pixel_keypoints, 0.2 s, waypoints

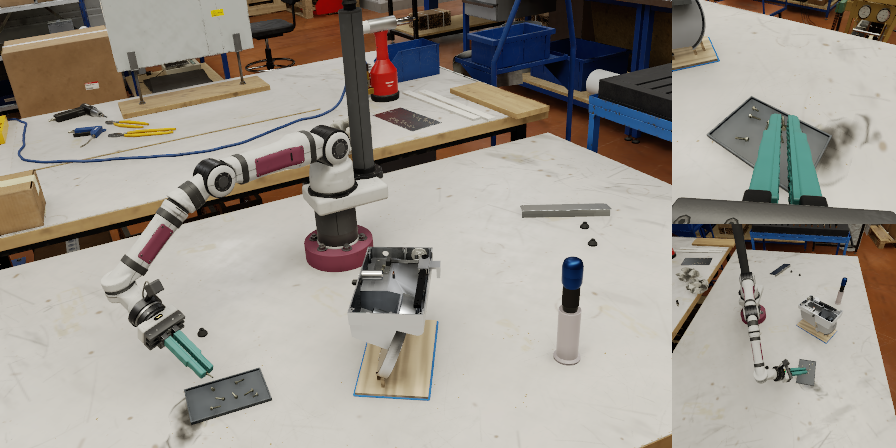R -241 262 1214, 73 59 -34, -64 45 -62, 6. Camera 818, -10 -89 -45

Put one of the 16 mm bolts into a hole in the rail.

R332630471383687476375698479
